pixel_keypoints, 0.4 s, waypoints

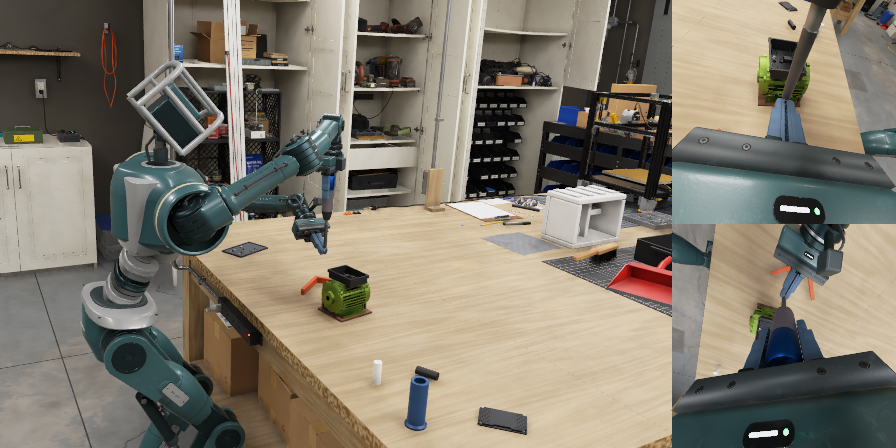R -23 -91 1983, -5 96 28, 35 -25 90, 35. L -42 80 2046, 40 69 -61, -87 9 -48, 2. Base. Camera 795, 6 -96 -28

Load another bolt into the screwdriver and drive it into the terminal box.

R493395500492454508490452492 L471497500484536501488536499
